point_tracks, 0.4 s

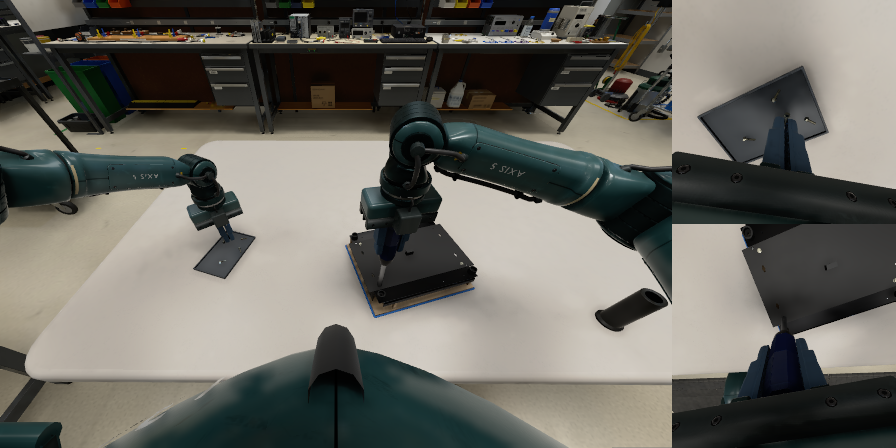R 97 39 436, 0 71 71, 99 -12 12, 29. L -297 34 655, 0 71 71, 83 -40 40, 2. Base. Head 0 45. Camera 1287, 0 -71 -71
0: (400.7, 191.9, 0.351)
1: (375.1, 245.8, 0.433)
2: (400.6, 242.4, 0.439)
10: (211.2, 201.7, 0.570)
11: (231.4, 233.6, 0.660)
12: (223.3, 237.0, 0.651)
base: (0.000, 0.000, 0.000)
head: (0.000, 0.786)

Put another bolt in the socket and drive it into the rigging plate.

0: (400.9, 194.0, 0.354)
1: (383.0, 246.6, 0.437)
2: (393.5, 245.2, 0.439)
10: (210.3, 200.9, 0.568)
11: (232.8, 233.0, 0.657)
12: (223.4, 236.7, 0.648)
head: (0.002, 0.786)
